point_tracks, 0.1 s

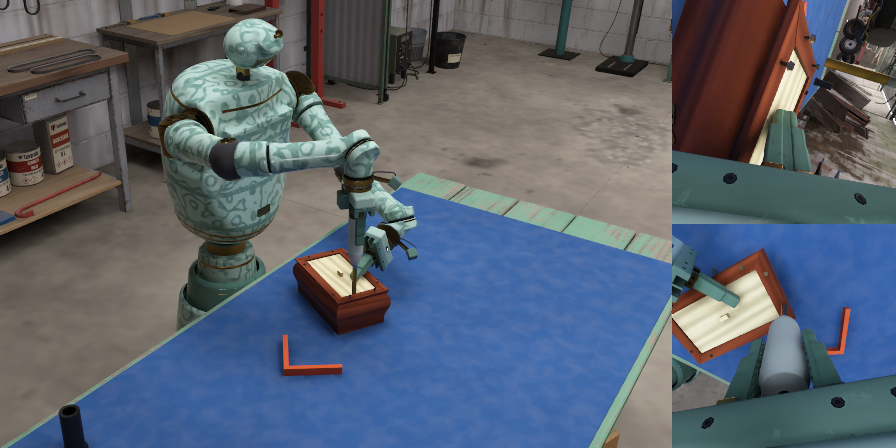R 47 27 1755, -1 89 45, 26 44 -86, 37. L 50 128 1914, -58 67 -46, -23 -68 -70, 0. Base. Camera 1087, 2 -89 -45
0: (356.9, 186.8, 1.701)
1: (352.1, 229.1, 1.780)
2: (359.2, 240.2, 1.731)
10: (381.3, 241.4, 1.969)
11: (353.9, 271.6, 1.907)
12: (355.6, 276.6, 1.921)
base: (0.000, 0.000, 0.000)

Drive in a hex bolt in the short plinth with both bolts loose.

0: (355.9, 186.9, 1.701)
1: (351.7, 230.2, 1.775)
2: (357.6, 239.3, 1.735)
10: (381.1, 242.3, 1.970)
11: (353.8, 272.8, 1.908)
12: (355.6, 277.8, 1.922)
